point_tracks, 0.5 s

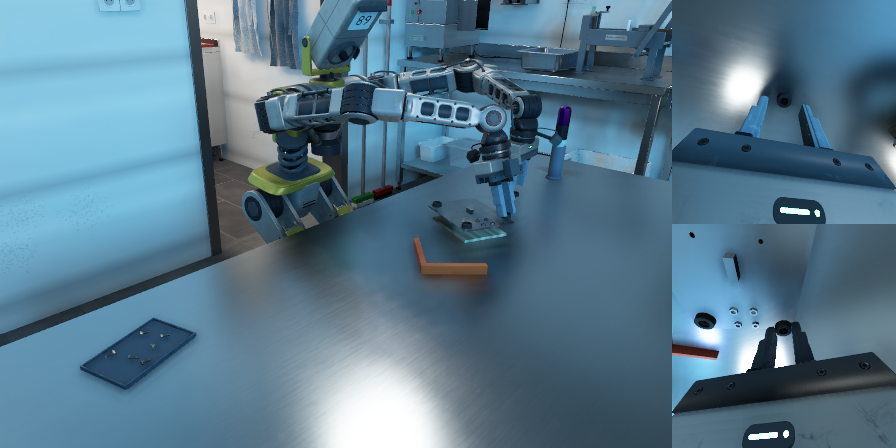R 387 -32 1213, 21 97 12, 79 -24 56, 22. L 495 -112 1464, 0 92 40, -70 29 -65, 44. Base. Camera 521, 0 -92 -40
0: (495.8, 157.2, 1.199)
1: (499.3, 211.2, 1.202)
2: (510.6, 207.0, 1.225)
10: (521.2, 139.4, 1.416)
11: (509.5, 185.0, 1.443)
12: (520.7, 179.5, 1.485)
base: (0.000, 0.000, 0.000)

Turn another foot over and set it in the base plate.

0: (495.0, 159.8, 1.201)
1: (499.2, 213.4, 1.206)
2: (508.9, 209.8, 1.226)
